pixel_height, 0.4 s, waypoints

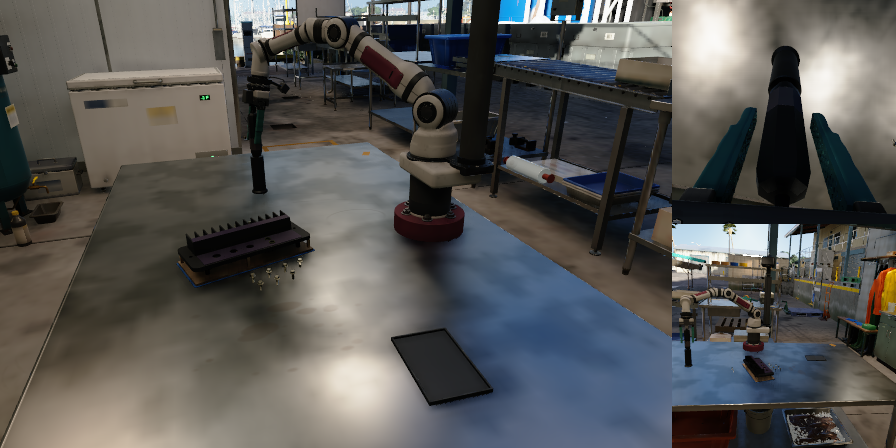R -248 313 1369, -17 98 -10, 48 0 -88, 52. Camera 480, -1 40 92, 100 2 0

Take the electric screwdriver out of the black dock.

R253136169500500500448
